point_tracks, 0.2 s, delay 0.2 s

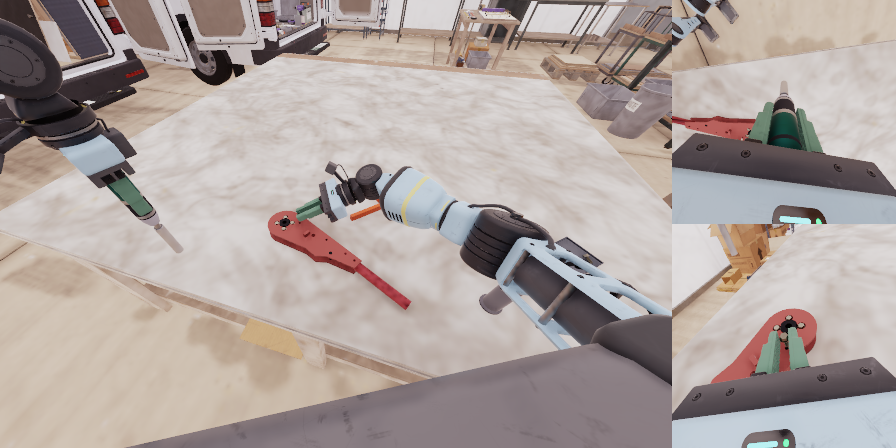R -96 -28 621, -90 38 20, -18 -75 64, 13. L -347 -38 390, 0 66 75, -79 -46 40, 30. Base. Head -10 49. Camera 517, 0 -65 -76
0: (339.7, 195.2, 0.597)
1: (300.9, 217.2, 0.610)
2: (299.9, 208.5, 0.631)
10: (75.3, 135.8, 0.299)
11: (129.3, 195.4, 0.400)
12: (142.0, 207.5, 0.380)
base: (0.000, 0.000, 0.000)
head: (-0.176, 0.857)

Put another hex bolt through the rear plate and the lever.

0: (340.0, 197.0, 0.600)
1: (301.2, 217.1, 0.617)
2: (300.6, 211.9, 0.630)
10: (74.7, 135.2, 0.299)
11: (132.6, 198.6, 0.393)
12: (137.7, 203.4, 0.385)
